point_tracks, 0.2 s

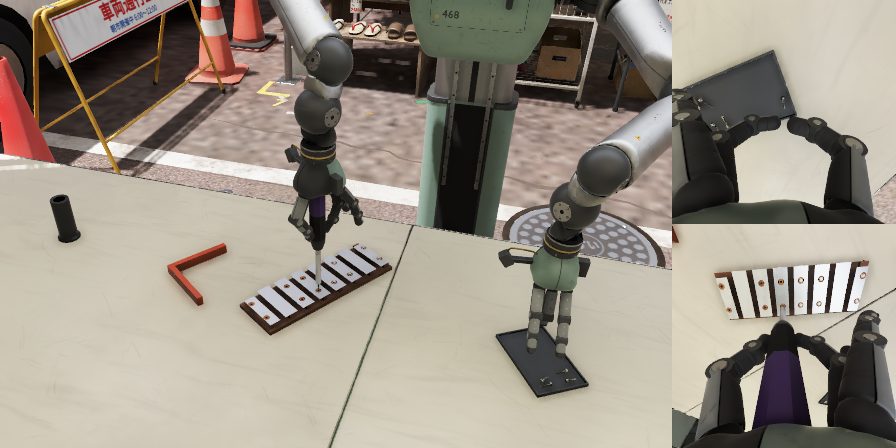R -31 8 1145, -1 82 57, 76 -36 54, 22, tips 0 -22 144, 23 87 142, 0 18 145, -23 78 145. L 363 161 1127, -7 82 57, 16 -55 82, 6, tips 0 12 129, 23 -100 131, 0 -11 131, -23 -102 129. Base. Camera 808, 1 -83 -56
0: (317.3, 170.2, 1.077)
1: (308.8, 231.6, 1.134)
2: (326.5, 223.2, 1.156)
3: (0.000, -0.022, 0.144)
4: (0.023, 0.087, 0.142)
5: (0.000, 0.018, 0.145)
6: (-0.023, 0.078, 0.145)
10: (555.0, 260.3, 1.059)
11: (536.5, 308.2, 1.137)
12: (538.0, 317.9, 1.116)
13: (0.000, 0.012, 0.129)
14: (0.023, -0.100, 0.131)
15: (0.000, -0.011, 0.131)
16: (-0.023, -0.102, 0.129)
base: (0.000, 0.000, 0.000)

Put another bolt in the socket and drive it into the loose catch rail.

0: (317.4, 171.1, 1.077)
1: (312.1, 230.9, 1.139)
2: (323.5, 225.5, 1.153)
3: (0.000, 0.001, 0.135)
4: (0.023, 0.089, 0.140)
5: (0.000, -0.016, 0.126)
10: (555.0, 260.2, 1.059)
11: (536.6, 308.1, 1.137)
12: (538.0, 317.8, 1.116)
14: (0.023, -0.103, 0.129)
16: (-0.023, -0.103, 0.128)
